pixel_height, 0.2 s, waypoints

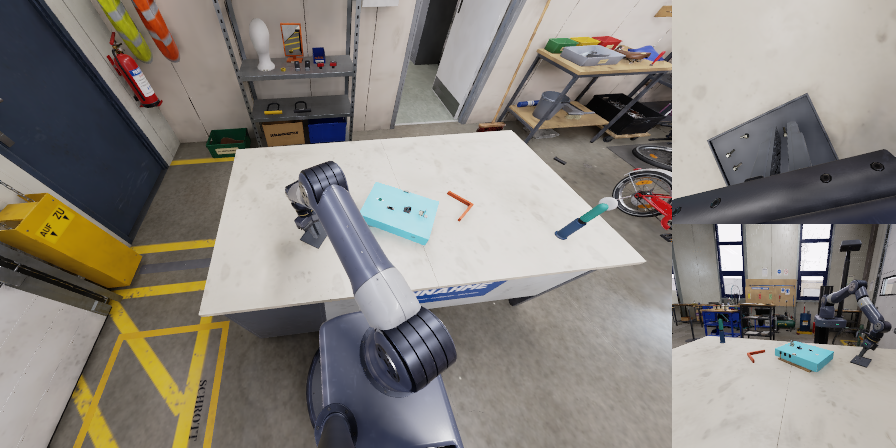R -83 809 535, 28 94 -22, -60 0 -80, 11. Base. Head -6 54. Camera 842, 0 81 59, 100 0 0

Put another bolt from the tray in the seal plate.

R316234028500500500500
